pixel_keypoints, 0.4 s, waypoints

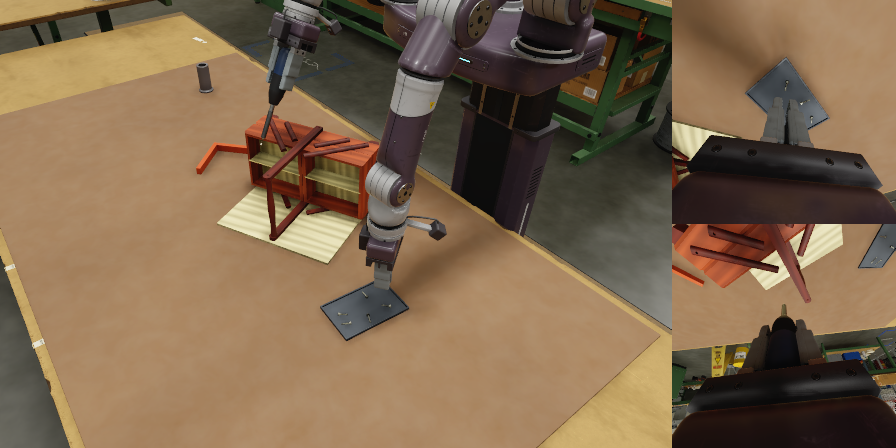R -114 -291 1076, -32 89 34, 68 46 -57, 34. L 89 105 1006, 1 76 64, -30 62 -73, 8. Base. Camera 802, 0 -77 -64

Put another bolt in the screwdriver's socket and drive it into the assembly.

R446174515434261525439266542 L548521512543599509547581513 B500500500
